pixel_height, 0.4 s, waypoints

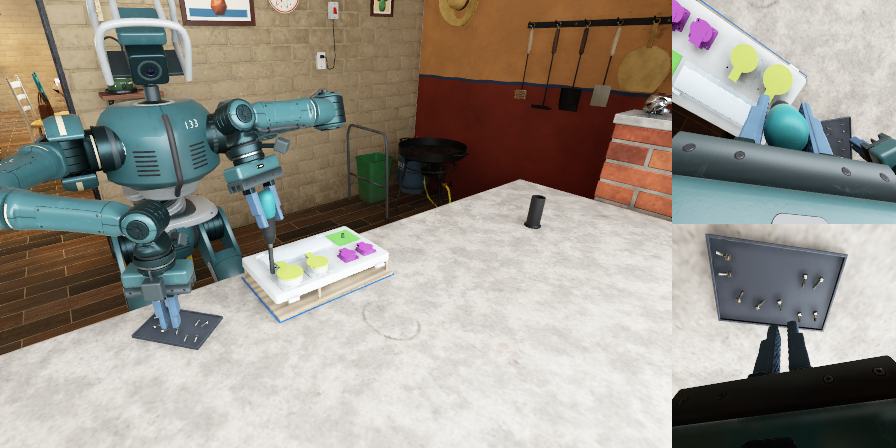R -322 480 584, 0 100 0, 99 0 11, 10. L -139 330 720, 28 94 -20, -56 -1 -83, 35. Base. Camera 530, 0 43 90, 100 1 0

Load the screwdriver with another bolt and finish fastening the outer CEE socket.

R173326025499502500500 L269219195500500501466 B500500500
